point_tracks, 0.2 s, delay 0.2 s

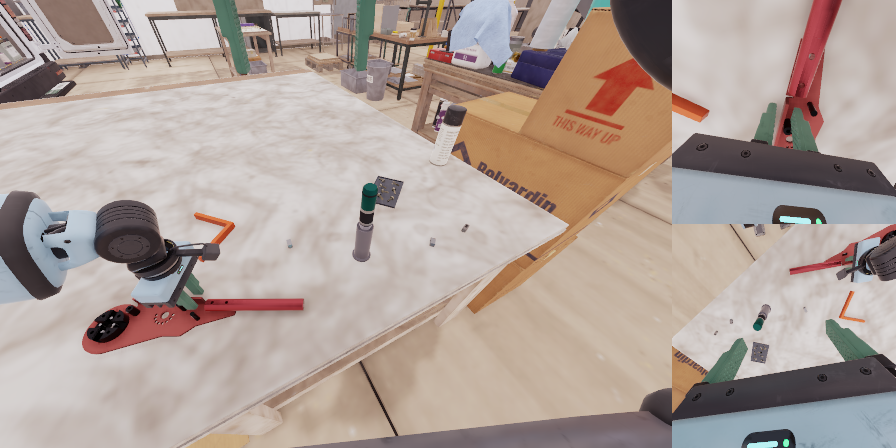R -35 -170 228, 0 69 72, -100 6 -5, 110. L -302 155 475, -1 70 72, 2 72 -70, 22. Base. Head -4 46. Camera 480, 0 -69 -72
0: (278.9, -179.4, 0.141)
1: (364.0, 54.4, 0.231)
2: (235.4, 56.9, 0.224)
10: (161.5, 264.3, 0.389)
11: (188.2, 306.0, 0.460)
12: (196.6, 287.3, 0.489)
base: (0.000, 0.000, 0.000)
head: (-0.078, 0.808)

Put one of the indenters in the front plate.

0: (278.8, -180.1, 0.140)
1: (364.1, 54.3, 0.231)
2: (235.3, 56.7, 0.224)
10: (149.9, 252.8, 0.364)
11: (180.0, 298.7, 0.436)
12: (189.4, 279.4, 0.465)
